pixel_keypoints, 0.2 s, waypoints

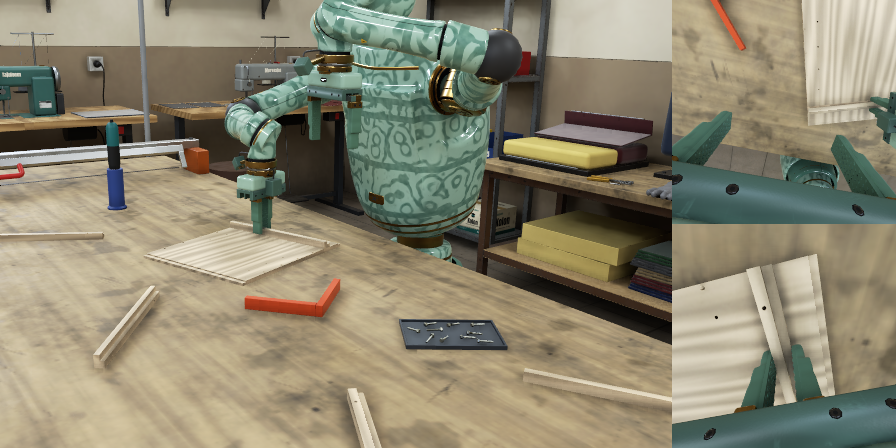R -164 7 1541, -2 96 27, 57 -21 80, 19. L -5 -161 1297, -2 96 27, -59 -23 77, 110. Base. Camera 439, 2 -96 -26

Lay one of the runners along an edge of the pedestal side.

R425427501418510497433502505 L498272500 B500500500
